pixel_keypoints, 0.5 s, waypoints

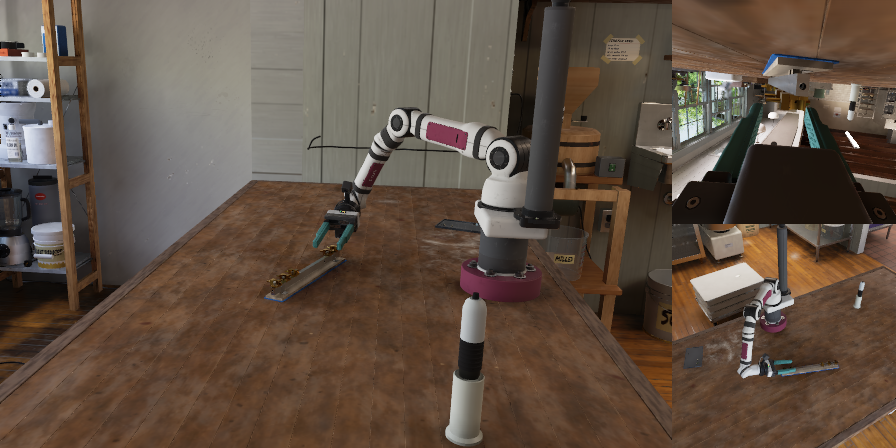R -18 47 1471, -29 46 -84, 96 9 -28, 48. Camera 470, 2 -97 -25

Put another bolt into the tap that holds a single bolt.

R505491499
